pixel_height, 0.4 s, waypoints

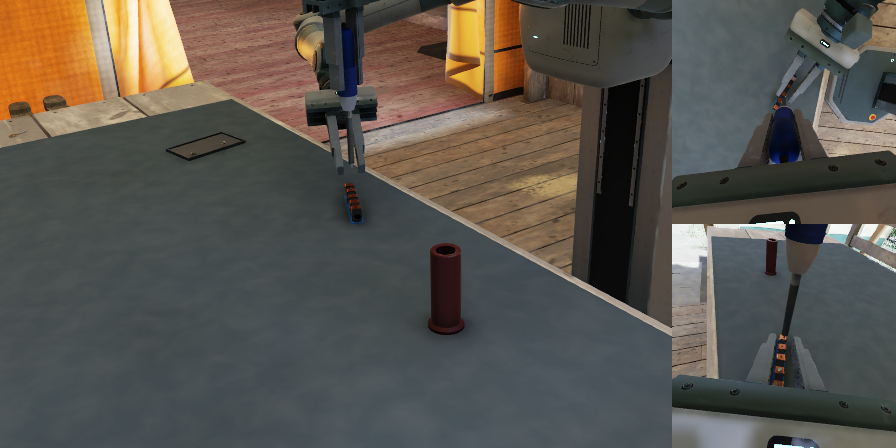R -7 494 1300, 8 50 -86, -100 0 -10, 26. L -4 339 1286, 0 100 1, 71 0 71, 33. Base. Camera 573, -3 42 91, 100 6 0

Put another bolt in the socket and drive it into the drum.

R348155088 L346078235500500500490 B500500500
